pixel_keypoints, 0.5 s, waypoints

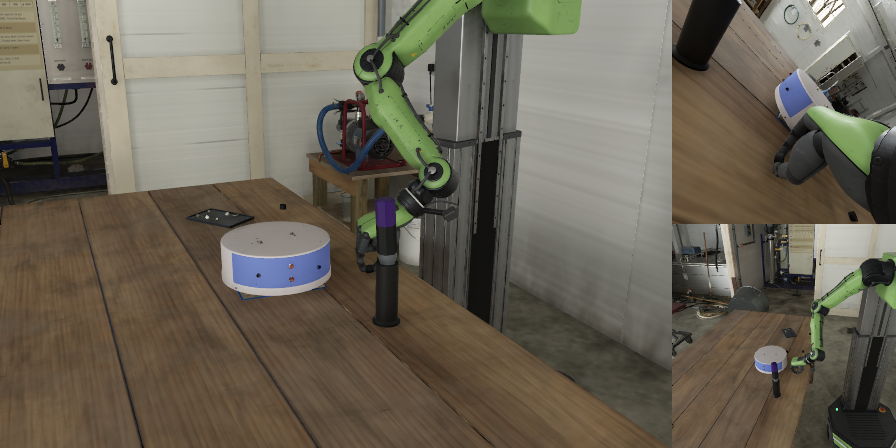R 67 83 1324, -21 87 45, -93 -3 -37, 5, tips 16 33 124, 16 60 125, 7 45 62, -10 43 56. Base. Camera 508, -1 -95 -31

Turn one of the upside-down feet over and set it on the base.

R533474522536560500528561503t501510497i501490497m500499501r500499501 B500500500
